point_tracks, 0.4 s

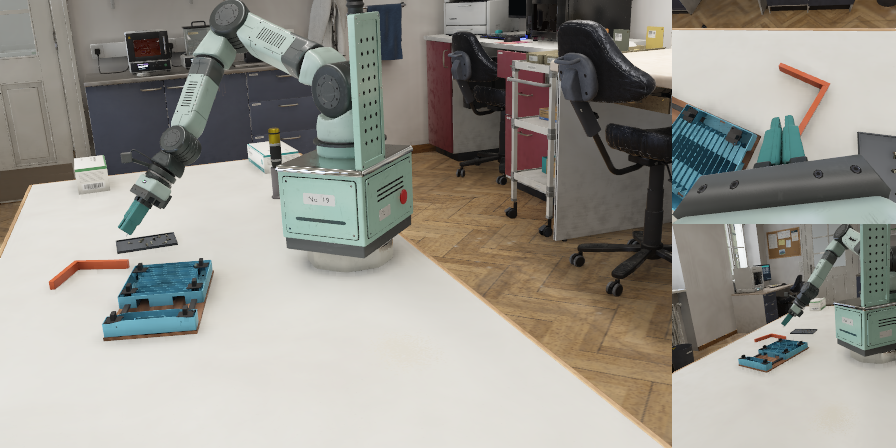R -473 7 1693, -52 84 -14, -56 -21 80, 6. Camera 1347, -6 -95 -30
0: (155.3, 181.9, 1.710)
1: (128.0, 227.5, 1.683)
2: (124.1, 224.9, 1.703)

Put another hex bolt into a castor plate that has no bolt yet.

0: (147.1, 180.5, 1.675)
1: (129.1, 230.7, 1.645)
2: (123.6, 229.3, 1.657)
